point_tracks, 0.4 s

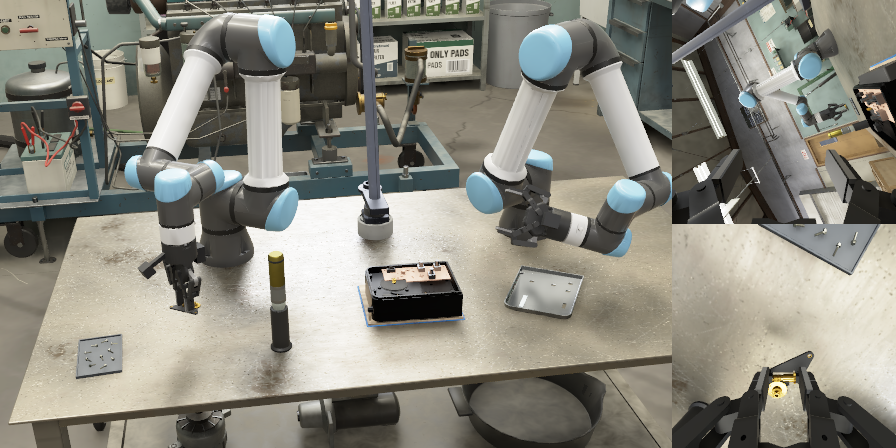R -337 166 1892, 2 91 42, -61 -32 72, 32. L 404 -32 2020, -96 -27 0, -27 96 -7, 85. Camera 1045, -3 -90 -43
0: (178.6, 249.2, 1.841)
1: (189.5, 301.9, 1.873)
2: (178.1, 292.9, 1.911)
10: (553.2, 223.1, 2.019)
11: (499.0, 230.6, 2.017)
12: (510.4, 188.2, 2.024)

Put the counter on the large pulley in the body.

0: (185.8, 213.9, 1.813)
1: (195.9, 266.9, 1.849)
2: (186.7, 260.4, 1.878)
10: (553.1, 223.0, 2.019)
11: (498.9, 230.6, 2.017)
12: (510.3, 188.2, 2.024)
